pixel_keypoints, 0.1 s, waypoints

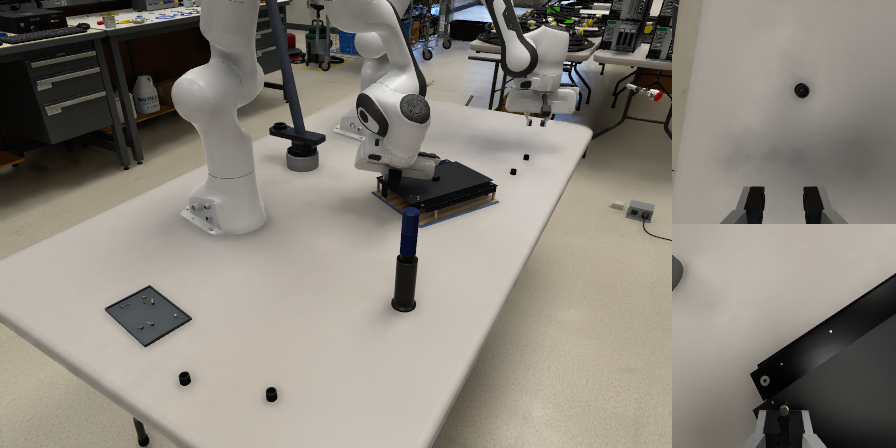R 143 -126 1276, -9 43 90, 99 15 3, 6. L 638 -324 1540, 1 86 51, -98 -9 17, 29. Camera 1375, -1 -86 -51

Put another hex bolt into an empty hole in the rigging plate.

R562388500549425500556428500 L706290500
